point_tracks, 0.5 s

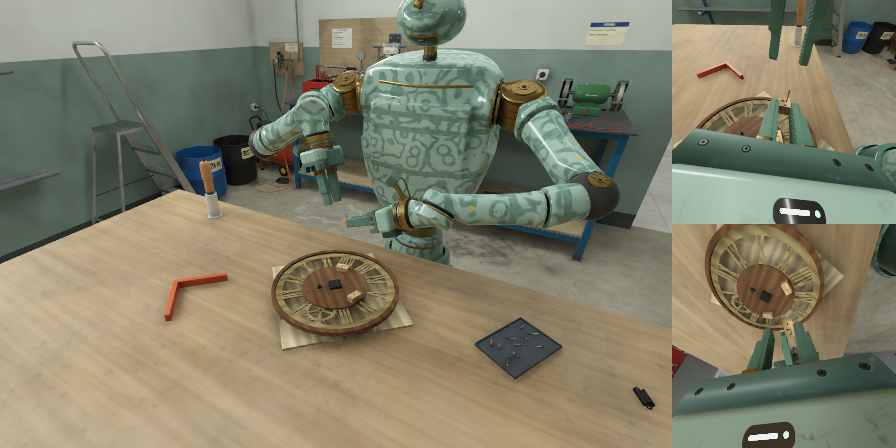R -9 -62 853, 22 96 16, 55 -26 79, 29. L 43 -6 841, -79 11 60, 57 -22 79, 15. Base. Camera 578, -1 -87 -49
0: (319.8, 148.4, 0.834)
1: (325.4, 199.6, 0.834)
2: (336.6, 195.5, 0.873)
10: (397.8, 214.6, 0.768)
11: (356.7, 219.0, 0.855)
12: (348.9, 222.2, 0.827)
base: (0.000, 0.000, 0.000)

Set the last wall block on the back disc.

0: (321.1, 154.0, 0.837)
1: (326.9, 205.0, 0.837)
2: (338.0, 200.6, 0.876)
10: (393.0, 214.4, 0.773)
11: (350.1, 218.1, 0.851)
12: (345.7, 220.2, 0.835)
